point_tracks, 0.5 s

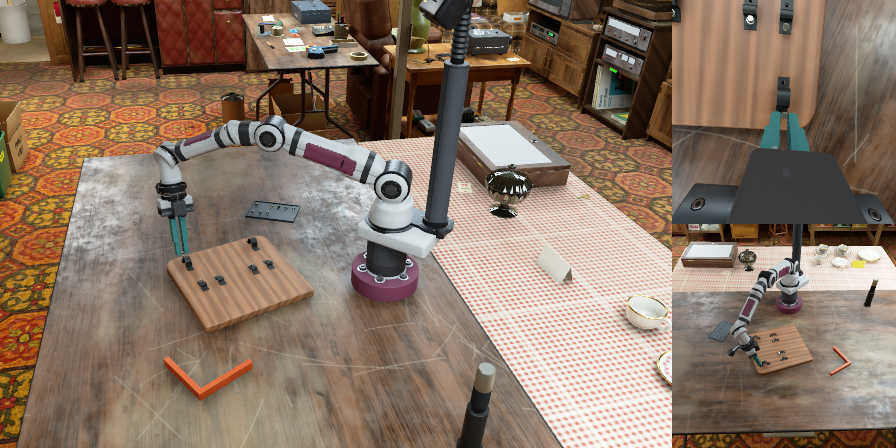R -396 66 1547, 7 96 28, -85 20 -48, 8. Camera 932, 3 -85 -52
0: (174.1, 203.3, 1.513)
1: (186.1, 247.3, 1.554)
2: (175.3, 249.8, 1.540)

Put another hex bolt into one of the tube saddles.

0: (174.4, 205.9, 1.518)
1: (184.9, 250.0, 1.557)
2: (177.2, 251.8, 1.547)
